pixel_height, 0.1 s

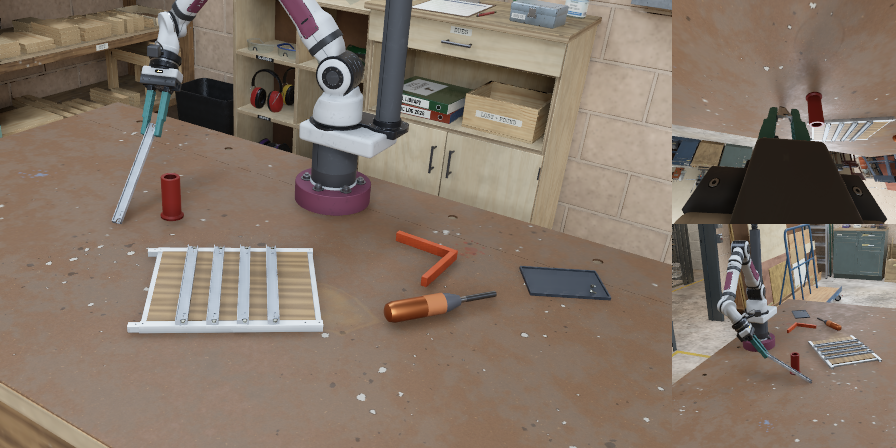R -369 553 1471, -11 82 -56, 98 -1 -20, 19. Camera 690, 3 46 89, 100 -6 0

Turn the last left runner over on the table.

R154139110529500494499
